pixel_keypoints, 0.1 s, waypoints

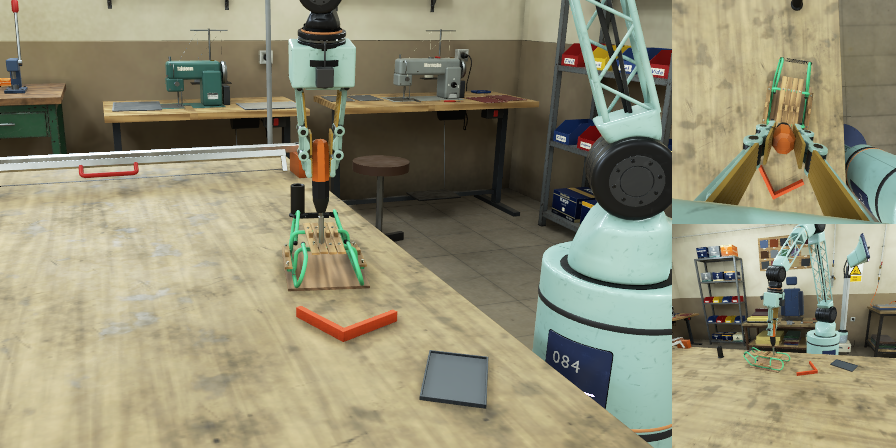R -32 -121 1390, -2 90 43, 99 -4 13, 33. Base. Camera 547, 1 -95 -30

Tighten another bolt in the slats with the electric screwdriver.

R484323502478409502488409499
